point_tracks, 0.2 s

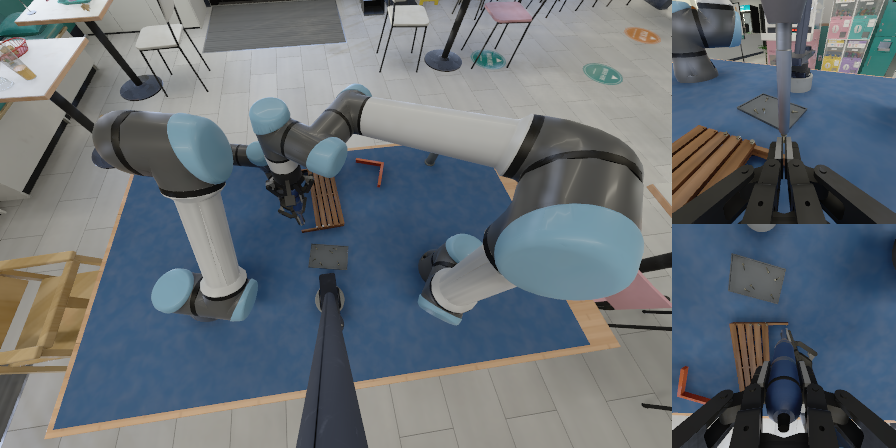R -127 -86 680, 0 43 90, -98 16 -8, 30. L -140 -18 874, 48 87 -9, -86 45 -22, 2. Camera 843, 0 -43 -90
0: (285.2, 169.0, 0.572)
1: (301.4, 193.4, 0.682)
2: (284.9, 195.9, 0.678)
10: (285.0, 191.8, 0.884)
11: (296.6, 219.5, 0.872)
12: (301.6, 217.0, 0.876)

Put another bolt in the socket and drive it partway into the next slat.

0: (285.2, 168.8, 0.571)
1: (296.5, 194.1, 0.680)
2: (289.8, 195.1, 0.678)
10: (284.9, 191.7, 0.884)
11: (296.7, 219.3, 0.872)
12: (301.4, 217.0, 0.876)
